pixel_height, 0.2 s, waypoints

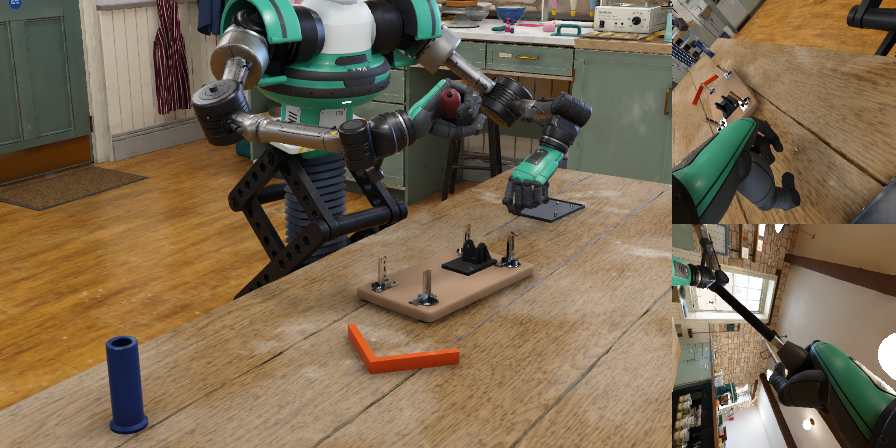R 243 291 1426, 97 17 -17, 24 -66 71, 0, tips 36 62 103, 20 36 70, 5 35 70, -9 30 68, -21 29 66. L 381 549 1759, 7 99 8, 83 -10 55, 19, tips 17 -22 106, 17 -68 108, 6 -44 74, -10 -40 66, -22 -39 59. Base. Camera 594, 0 31 95, 100 1 0

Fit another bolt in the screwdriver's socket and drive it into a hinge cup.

R490119304500500501500t499503499i500509488m499506483r499511484l499510478 L522214043499500506490t501492500i501505500m500500499r500500500l500500500 B500500500
